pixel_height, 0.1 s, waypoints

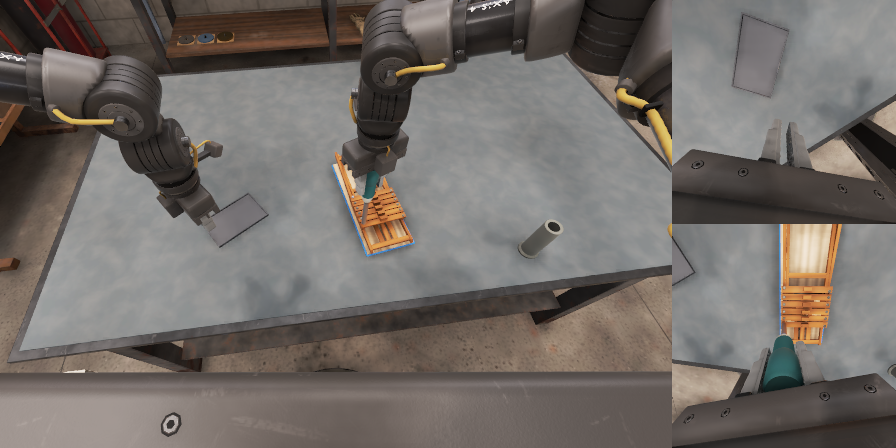R 68 500 407, -1 100 1, 87 0 50, 34. L -263 539 341, 0 100 0, 71 0 -70, 9. Base. Head 0 58. Camera 692, 0 85 53, 100 0 0

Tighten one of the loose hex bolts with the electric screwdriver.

R368184192500500500466 L205222152501500499501 B500500500 E498500
